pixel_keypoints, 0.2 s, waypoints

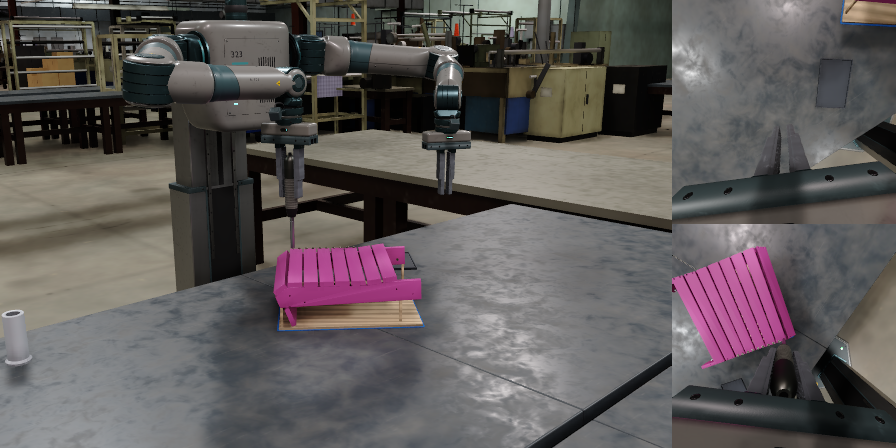R -108 -76 1698, 1 97 24, -90 -9 42, 30. L 309 -97 2012, 1 97 24, -97 6 -23, 12. Base. Camera 582, -1 -97 -24

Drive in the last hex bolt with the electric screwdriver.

R453379500458453504450453496 L608385500602448500612447500 B500500500
